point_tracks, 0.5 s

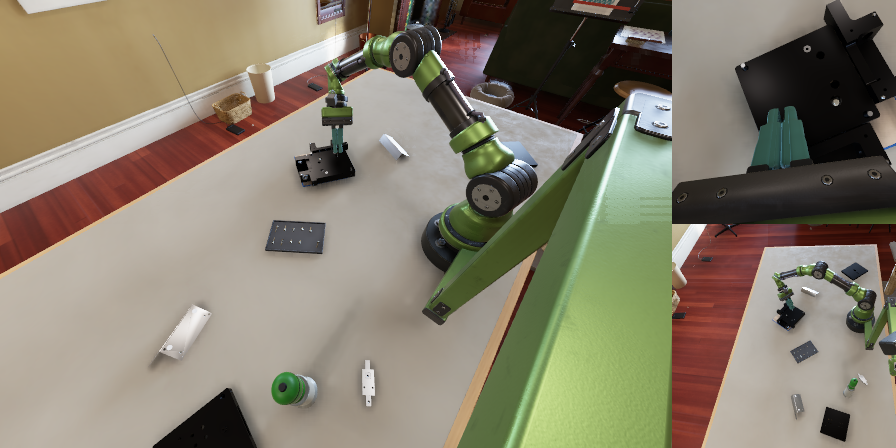R 6 -245 779, 3 95 31, -100 3 -2, 5. Camera 537, 0 -59 -81
0: (335.8, 107.7, 0.742)
1: (340.5, 148.0, 0.779)
2: (333.0, 148.2, 0.779)

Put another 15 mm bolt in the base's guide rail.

0: (336.1, 107.2, 0.718)
1: (339.8, 148.1, 0.775)
2: (333.6, 148.3, 0.775)
